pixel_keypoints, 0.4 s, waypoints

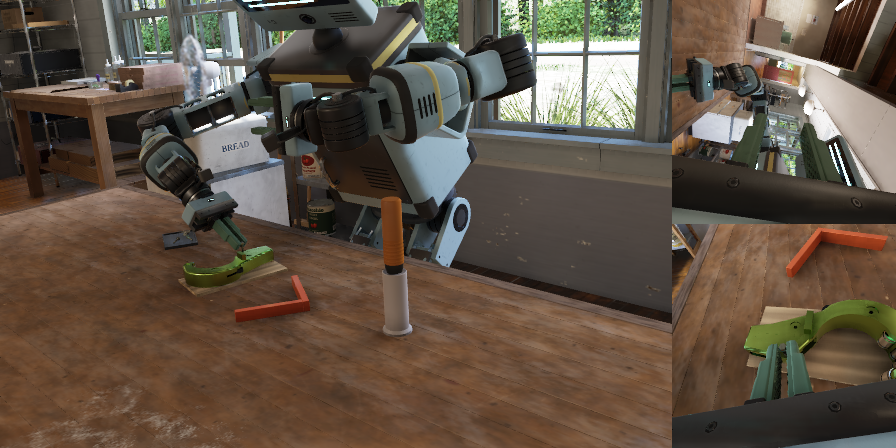R -208 38 1438, 67 68 -29, -60 27 -75, 8. L -134 -185 1162, -70 -16 70, -8 -95 -30, 38. Base. Camera 1264, -7 -95 -30

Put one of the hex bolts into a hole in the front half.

R368472501406527499399531503 L468345500420313500424363500
